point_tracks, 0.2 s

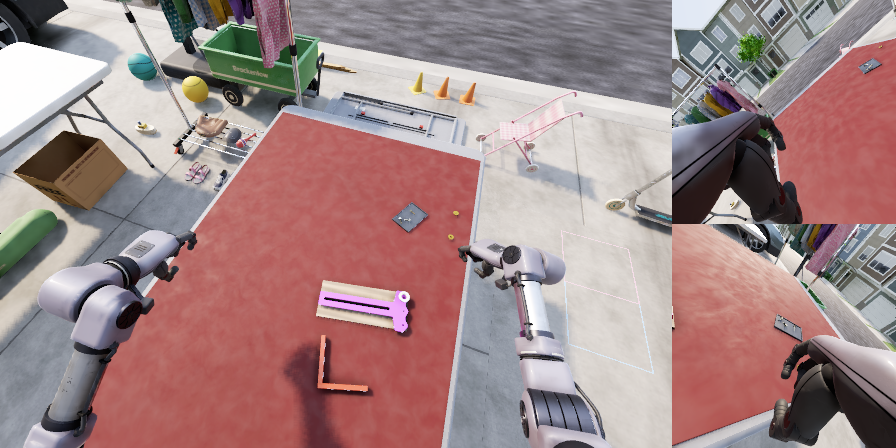R 415 128 856, -1 53 85, -45 -76 47, 15, tips 15 25 108, 23 67 110, 5 44 74, -11 40 66, -27 38 59. L -361 81 657, 0 29 96, -34 90 -27, 26, tips 15 -18 108, 23 -75 110, 5 -43 74, -11 -40 66, -27 -37 60. Base. Head 0 58. Camera 1627, 0 -53 -85
0: (487.9, 246.9, 0.755)
1: (473.3, 269.3, 0.848)
2: (465.6, 259.9, 0.865)
3: (0.015, 0.025, 0.108)
4: (0.023, 0.067, 0.110)
5: (0.005, 0.044, 0.074)
6: (-0.011, 0.040, 0.066)
7: (-0.027, 0.038, 0.059)
10: (150.3, 246.3, 0.542)
11: (177.6, 266.2, 0.651)
12: (187.3, 247.9, 0.663)
13: (0.015, -0.018, 0.108)
14: (0.023, -0.075, 0.110)
15: (0.005, -0.043, 0.074)
16: (-0.011, -0.040, 0.066)
17: (-0.027, -0.037, 0.060)
base: (0.000, 0.000, 0.000)
head: (-0.001, 1.012)

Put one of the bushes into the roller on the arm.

0: (488.2, 245.1, 0.755)
1: (473.5, 267.6, 0.849)
2: (465.9, 258.2, 0.865)
4: (0.023, 0.068, 0.110)
7: (-0.027, 0.038, 0.060)
10: (150.9, 244.4, 0.543)
11: (178.2, 264.5, 0.652)
12: (187.8, 246.2, 0.664)
13: (0.016, -0.018, 0.108)
14: (0.024, -0.075, 0.109)
base: (0.035, -0.009, 0.012)
head: (0.001, 1.012)
